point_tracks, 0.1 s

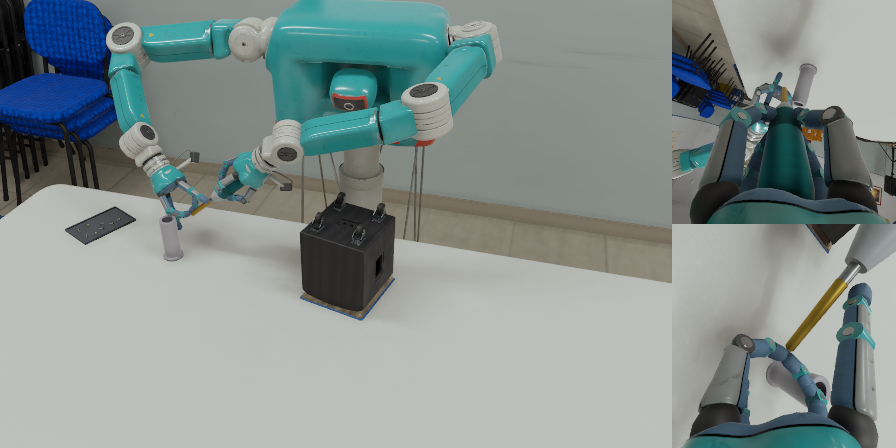R -345 -22 1577, 57 82 3, -59 44 -67, 0, tips 0 -5 111, 84 0 118, 0 6 111, -75 0 122. L -245 -80 1492, -69 42 60, 45 89 -11, 26, tips 0 20 122, 20 0 122, 0 -20 122, -21 0 122. Base. Camera 1693, -1 -84 -55
0: (160.7, 172.2, 1.573)
1: (193.1, 211.8, 1.583)
2: (186.9, 215.5, 1.570)
3: (0.000, -0.005, 0.111)
4: (0.084, 0.000, 0.118)
5: (0.000, 0.006, 0.111)
6: (-0.075, 0.000, 0.122)
10: (259.1, 162.2, 1.420)
11: (230.6, 196.6, 1.489)
12: (221.7, 178.4, 1.494)
13: (0.000, 0.020, 0.122)
14: (0.020, 0.000, 0.122)
15: (0.000, -0.020, 0.122)
16: (-0.021, 0.000, 0.122)
base: (0.000, 0.000, 0.000)

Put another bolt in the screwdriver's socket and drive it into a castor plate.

0: (160.5, 172.7, 1.572)
1: (193.1, 212.2, 1.583)
2: (186.9, 215.9, 1.570)
3: (0.000, 0.003, 0.104)
4: (0.085, 0.000, 0.118)
5: (0.000, -0.006, 0.101)
6: (-0.076, 0.000, 0.122)
10: (258.7, 162.2, 1.420)
11: (228.0, 193.6, 1.488)
12: (223.7, 181.2, 1.496)
13: (-0.001, -0.011, 0.100)
14: (-0.020, 0.006, 0.087)
15: (-0.002, 0.017, 0.093)
16: (0.020, 0.006, 0.088)
